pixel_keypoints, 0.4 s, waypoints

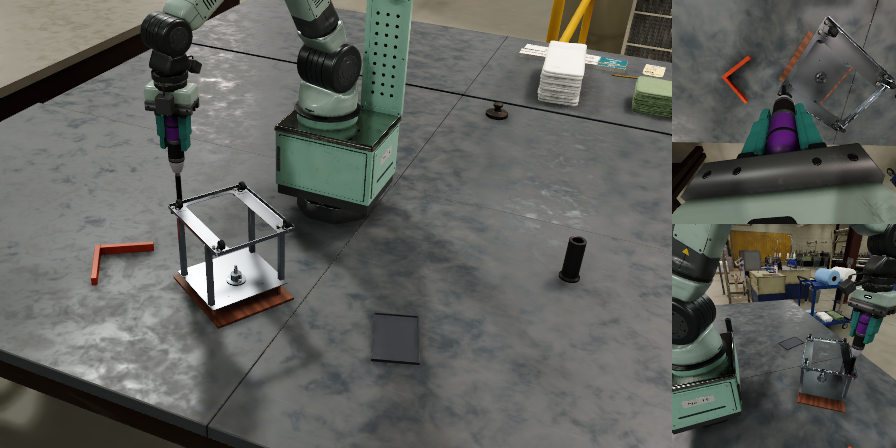R -325 -166 1561, -4 85 53, 98 13 -14, 33. Camera 1026, 4 -85 -53

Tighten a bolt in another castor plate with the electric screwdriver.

R335296502335378500344380503
